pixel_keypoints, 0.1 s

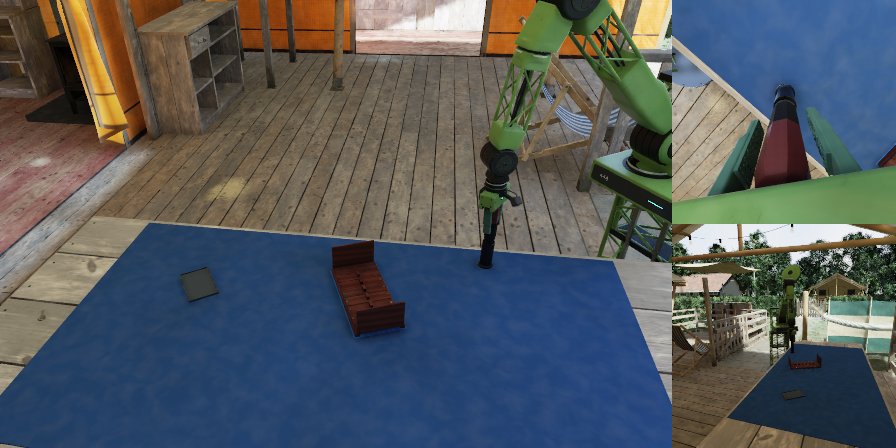R 496 10 1654, 7 85 53, -65 44 -62, 56. Base. Camera 1097, -3 -83 -56

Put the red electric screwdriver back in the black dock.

R658449496 B500500500
